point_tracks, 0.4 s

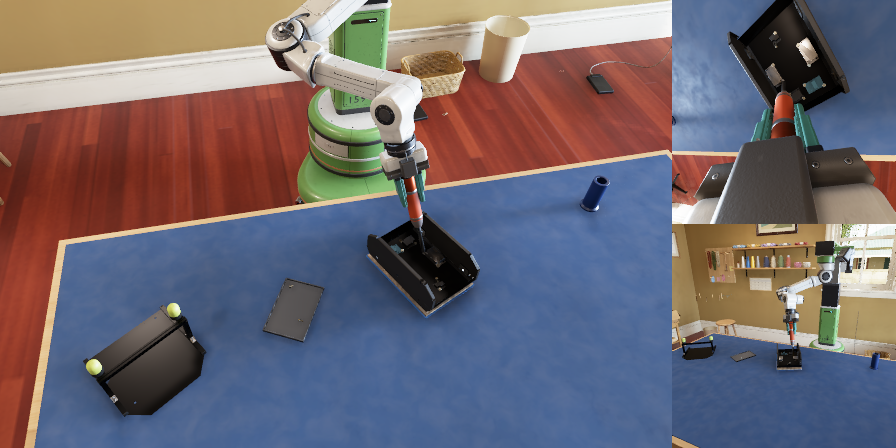R 174 -60 1239, 26 81 53, -95 30 0, 30. Base. Camera 1819, 0 -66 -75
0: (401.0, 150.4, 1.175)
1: (421.5, 193.3, 1.239)
2: (400.6, 199.9, 1.239)
base: (0.000, 0.000, 0.000)

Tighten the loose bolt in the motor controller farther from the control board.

0: (419.7, 156.7, 1.141)
1: (425.5, 199.9, 1.220)
2: (416.7, 201.3, 1.220)
